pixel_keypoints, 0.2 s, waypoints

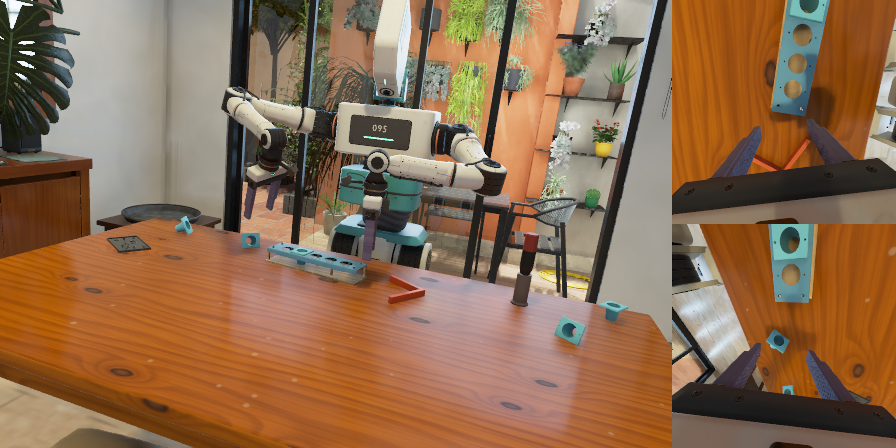R -245 -44 1579, -26 78 57, -63 31 -71, 84. L 94 77 1420, -8 96 27, 17 -26 95, 84. Base. Camera 500, 10 -97 -23

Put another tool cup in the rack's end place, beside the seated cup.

R428450511435488510406495522 L552483482547535484547553482 B500500500
